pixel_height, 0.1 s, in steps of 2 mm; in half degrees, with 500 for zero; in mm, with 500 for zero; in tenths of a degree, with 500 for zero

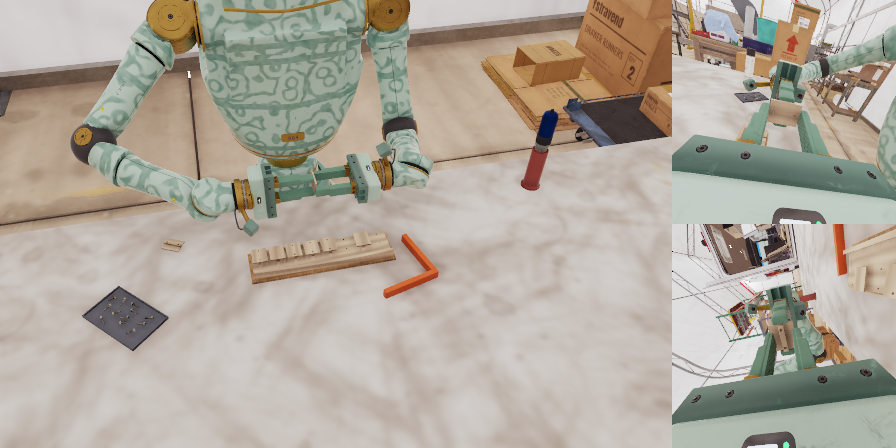R -57 777 938, 97 -1 23, 0 100 0, 24. L -35 777 944, -97 0 -22, -22 -2 97, 40. Base. Camera 1711, 0 69 73, 100 0 0

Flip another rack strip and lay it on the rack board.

R307184467500500500507 L318183467500500500490
